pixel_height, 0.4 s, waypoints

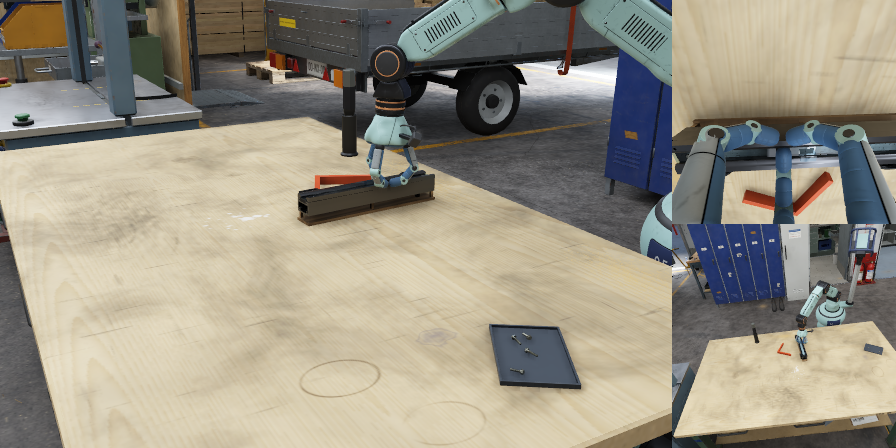R 98 438 1426, -4 100 -2, -100 -4 -1, 13, tips 0 -15 132, 11 5 131, -15 8 133. Base. Camera 489, 0 34 94, 100 1 0

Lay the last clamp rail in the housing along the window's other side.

R385186050500500500487t500502499i498501499m505496497 B500500500
